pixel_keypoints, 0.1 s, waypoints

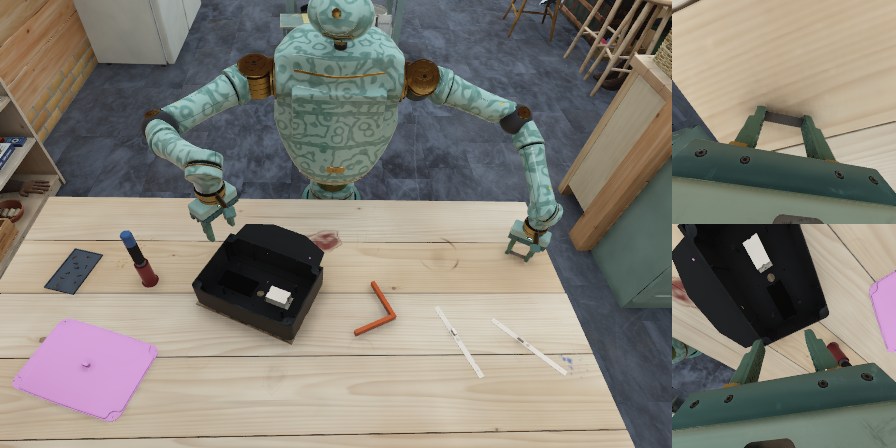R -294 12 1058, -4 65 76, -60 59 -54, 56. L 598 98 1359, -4 65 75, -87 -40 29, 50. Base. Camera 1083, 4 -65 -76

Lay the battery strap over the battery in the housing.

R376457500396493500373519500 L697502488673531488691544490 B500500501
